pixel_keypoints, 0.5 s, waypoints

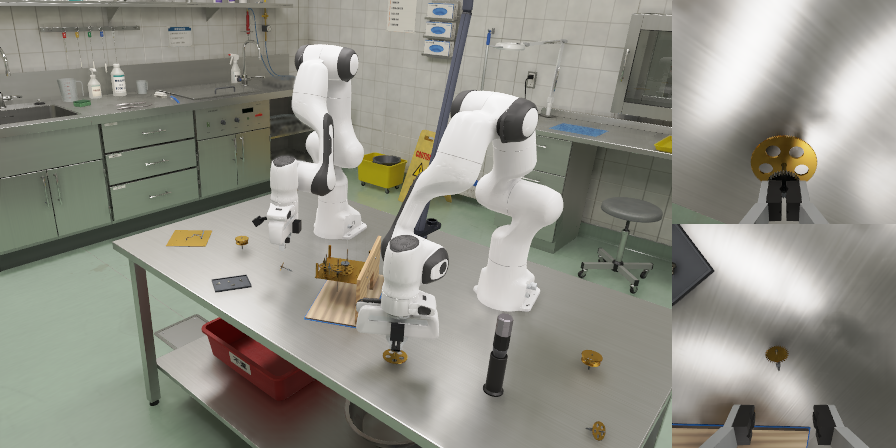R -168 61 1803, -2 92 39, 22 -37 90, 44. L 150 301 1367, -2 92 39, 99 7 -11, 3. Camera 858, 3 -92 -39

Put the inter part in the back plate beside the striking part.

R448476500 L559568500559632500553631500
